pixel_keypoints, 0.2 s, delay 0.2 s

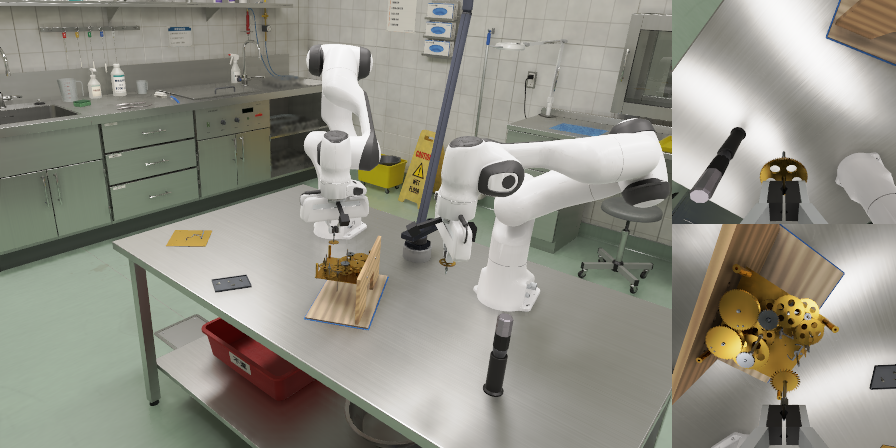R -5 14 1616, -2 92 40, -96 10 -27, 3. L 269 74 1305, -5 90 43, -5 -43 90, 2. Camera 858, 3 -92 -39

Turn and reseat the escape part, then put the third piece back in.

R498448500499504500496505499 L618477500610542497612547502
